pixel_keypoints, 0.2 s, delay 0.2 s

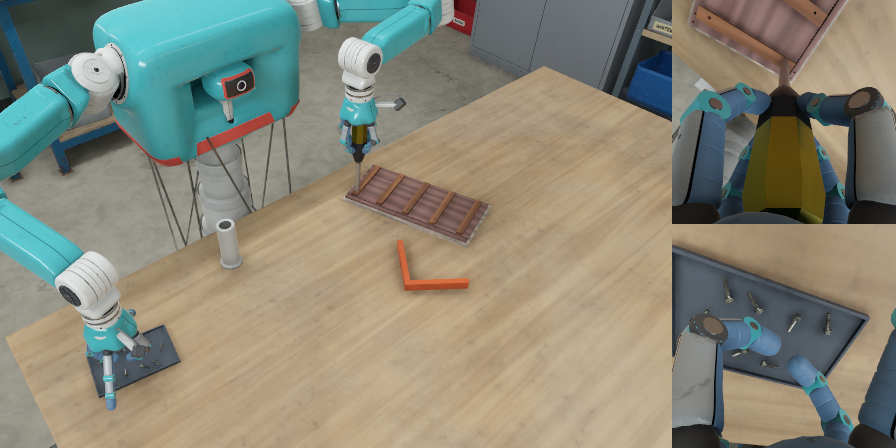R -380 243 1024, 1 73 68, -100 7 -6, 12, tips 0 -13 111, 96 0 109, 0 13 111, -96 0 109. L 50 -178 1299, 0 74 67, 72 47 -52, 26, tips 0 21 120, 21 0 121, 0 -18 120, -18 0 120. Base. Camera 903, 0 -73 -68

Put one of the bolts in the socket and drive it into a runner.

R271646504300706504278708503t500500500i500500500m500499500r501500500 L522315503526389506516381500t501477486i461503470m506533475r533503475
